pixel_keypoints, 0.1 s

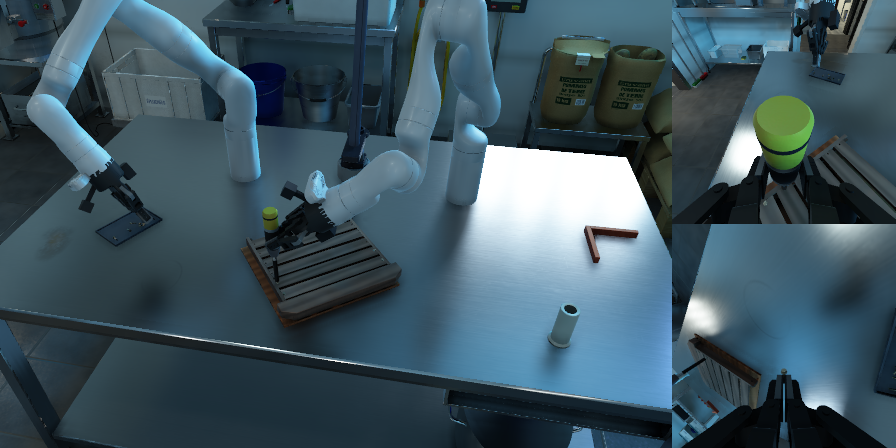R -473 -25 1325, 54 72 43, -57 -6 82, 2. L -126 28 1171, -80 41 44, 12 -61 79, 31. Camera 914, 0 -79 -61

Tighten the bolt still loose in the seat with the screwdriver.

R272432497310485497309486492 L485483500443513489441522510
